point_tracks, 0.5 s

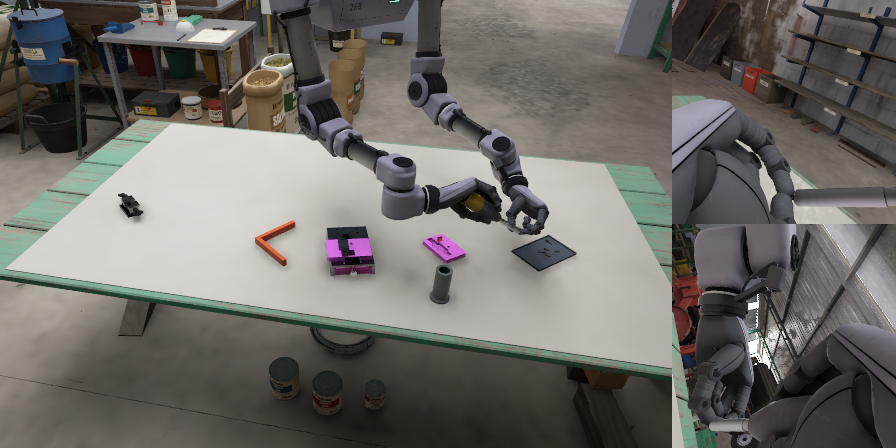R 354 -26 1117, 82 57 8, 56 -82 11, 19, tips 15 29 125, 22 63 126, 5 62 125, -12 55 122, -30 57 109. L 442 28 1162, -42 87 -26, -79 -21 58, 0, tips 15 -40 108, 21 -51 109, 5 -44 68, -12 -41 60, -27 -39 54. Base. Camera 827, 1 -82 -58
0: (447.1, 181.6, 1.108)
1: (484.6, 218.5, 1.115)
2: (493.4, 204.7, 1.119)
3: (0.015, 0.029, 0.125)
4: (0.022, 0.063, 0.126)
5: (0.005, 0.062, 0.125)
6: (-0.012, 0.055, 0.122)
7: (-0.030, 0.057, 0.109)
10: (535.7, 192.2, 1.194)
11: (515.8, 233.9, 1.168)
12: (524.2, 235.8, 1.156)
13: (0.015, -0.040, 0.108)
14: (0.021, -0.051, 0.109)
15: (0.005, -0.044, 0.068)
16: (-0.012, -0.041, 0.060)
17: (-0.027, -0.039, 0.054)
base: (0.000, 0.000, 0.000)

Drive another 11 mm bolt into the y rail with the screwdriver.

0: (447.2, 181.2, 1.107)
1: (486.4, 215.5, 1.115)
2: (491.9, 206.8, 1.118)
3: (0.021, 0.068, 0.106)
4: (0.020, 0.035, 0.113)
5: (0.005, 0.050, 0.119)
10: (536.6, 191.1, 1.194)
11: (516.7, 232.9, 1.168)
12: (525.1, 234.7, 1.157)
13: (0.016, -0.042, 0.108)
14: (0.021, -0.049, 0.107)
15: (0.005, -0.044, 0.067)
17: (-0.027, -0.039, 0.055)
